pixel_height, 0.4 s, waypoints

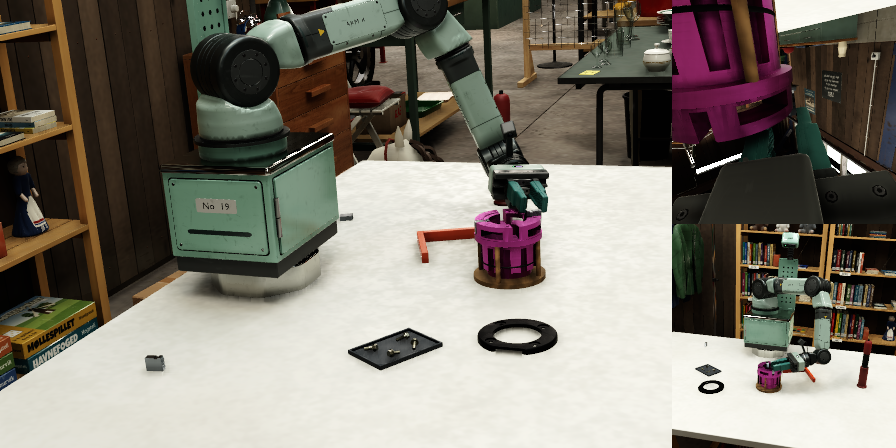R 290 479 1617, 7 12 -99, 99 9 8, 25. Camera 603, -2 29 96, 100 8 0

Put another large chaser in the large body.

R530205119500500498475
